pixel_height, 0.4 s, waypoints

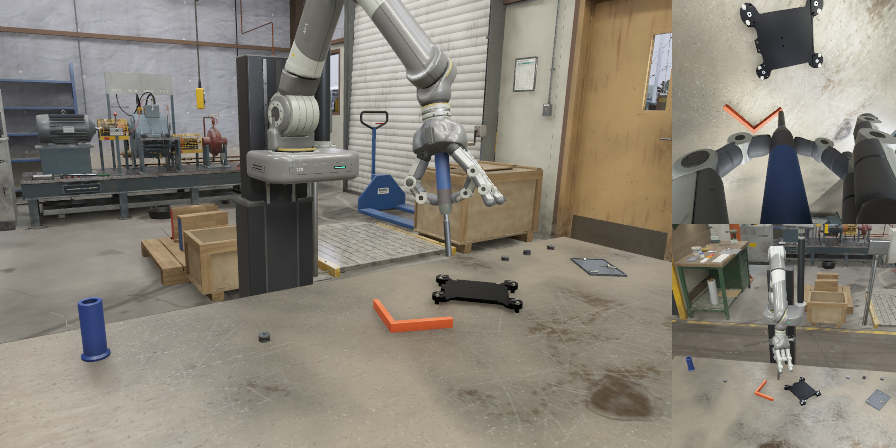R 231 183 1010, 11 97 -23, 86 -21 -46, 23, tips 0 -26 157, 30 103 174, 0 20 159, -30 95 176. Base. Camera 426, 0 22 98, 100 0 0

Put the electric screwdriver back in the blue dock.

R373189276506550501485t500515493i500505496m500475486 B500500500
